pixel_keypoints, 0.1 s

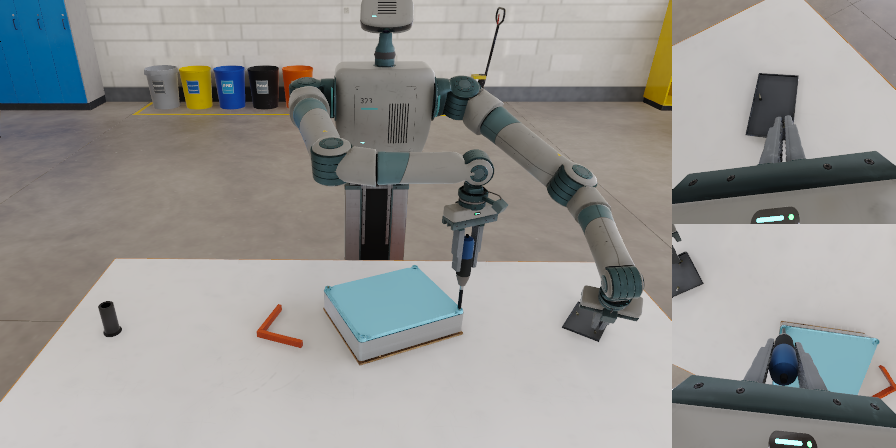R 325 100 1275, 1 89 45, -92 18 -34, 37. L 702 266 1344, 22 52 82, 91 19 -37, 6. Base. Camera 896, -1 -89 -46

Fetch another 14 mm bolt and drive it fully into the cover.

R634496497631557493624560503 L769621500767650499752644501 B500500500
